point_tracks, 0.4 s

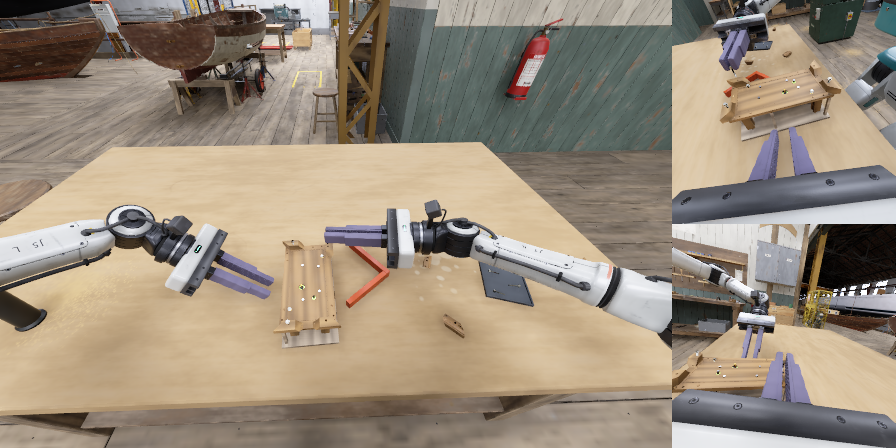R -11 23 516, -99 -2 17, 14 -67 73, 6. L -153 135 514, 76 50 41, -5 68 -73, 20. Base. Camera 1253, 0 -73 -68
0: (386.8, 235.4, 0.495)
1: (328.9, 238.2, 0.506)
2: (330.7, 229.7, 0.525)
10: (209.2, 261.4, 0.465)
11: (261.3, 294.2, 0.499)
12: (266.4, 277.8, 0.528)
base: (0.000, 0.000, 0.000)

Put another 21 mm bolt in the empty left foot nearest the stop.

0: (386.6, 236.6, 0.497)
1: (329.2, 238.4, 0.511)
2: (330.6, 231.9, 0.525)
